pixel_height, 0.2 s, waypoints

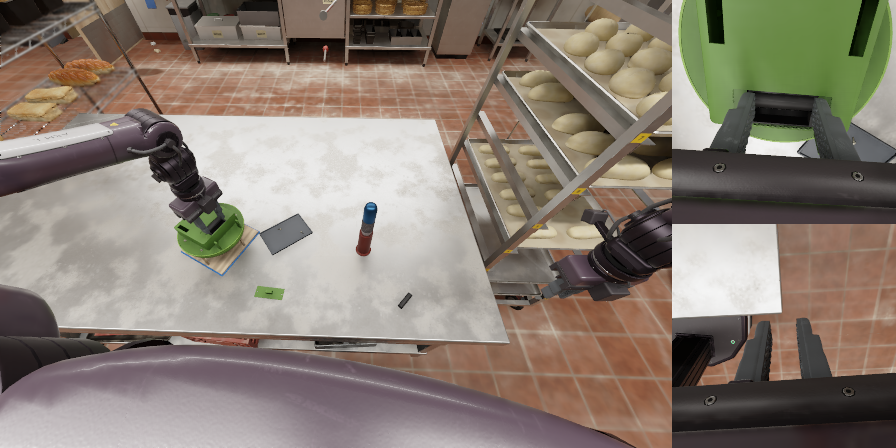R 451 499 178, 0 100 0, 100 0 0, 20. L -344 566 402, 0 100 -1, 47 1 88, 47. Base. Head 10 55. Camera 692, 0 82 57, 100 0 0

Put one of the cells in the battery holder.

R555291193 L212221124500500500515 B500500500 E499500
